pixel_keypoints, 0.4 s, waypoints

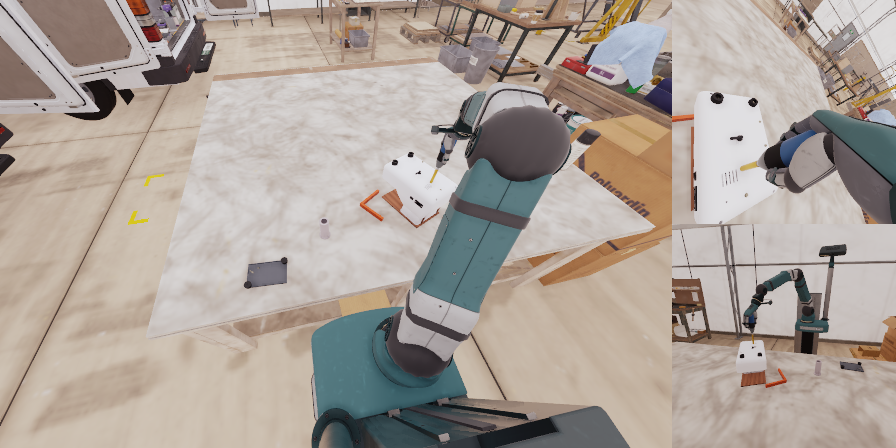R 377 -231 778, 6 66 75, 28 -74 62, 26, tips 15 26 124, 23 69 125, 5 65 125. Base. Camera 800, 0 -60 -80

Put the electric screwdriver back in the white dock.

R619338476607395485607388473t508530489i498481494m500492496 B500500500
